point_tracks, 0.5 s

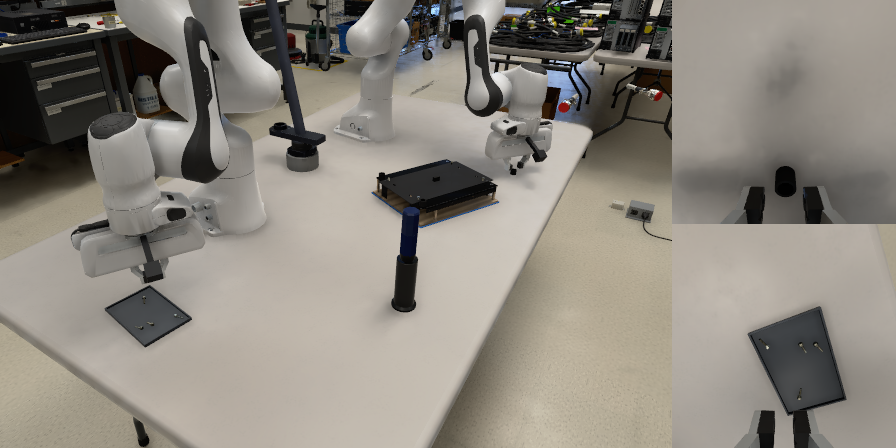R -330 90 869, 1 86 51, -89 25 -39, 13. L 530 -175 1434, 1 86 51, -95 16 -25, 29. Camera 1375, -1 -86 -51
0: (136.1, 215.2, 0.808)
1: (160.6, 270.3, 0.876)
2: (141.4, 275.7, 0.863)
10: (521.6, 125.1, 1.372)
11: (506.9, 165.1, 1.427)
12: (521.1, 163.0, 1.440)

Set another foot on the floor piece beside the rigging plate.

0: (120.8, 216.1, 0.807)
1: (146.0, 271.3, 0.876)
2: (126.5, 276.5, 0.863)
